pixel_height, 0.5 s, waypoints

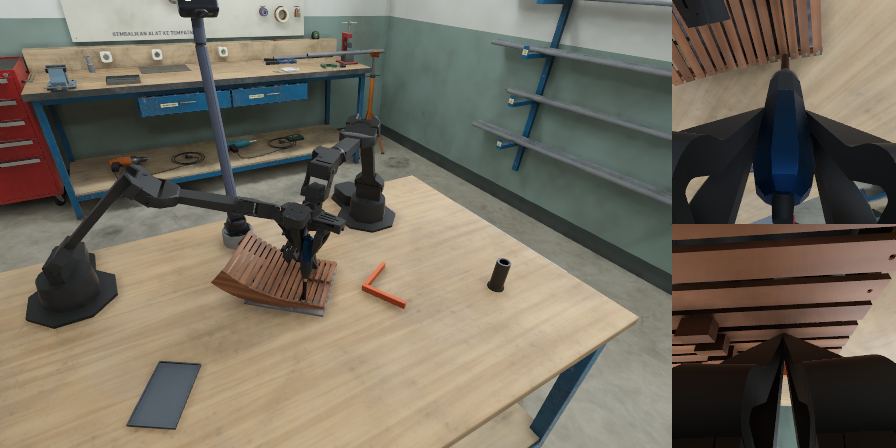R -34 703 860, 57 82 -10, 17 0 98, 0. L -48 552 724, -14 97 -18, 91 6 -41, 27. Camera 751, 2 54 84, 100 -4 0

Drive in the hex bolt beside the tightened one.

R314264048500500501500 L306252197500500500495
